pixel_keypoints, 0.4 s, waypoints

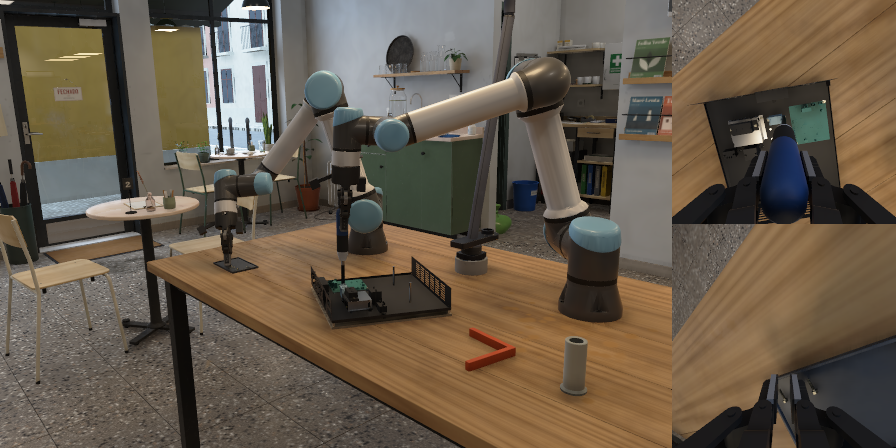R -357 113 1922, 7 98 -21, -7 22 97, 12. L 21 -9 1565, -3 97 22, -3 -23 97, 32. Camera 567, -3 -97 -22

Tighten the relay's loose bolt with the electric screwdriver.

R390498503391549503392552503 L509409489506475479507477499
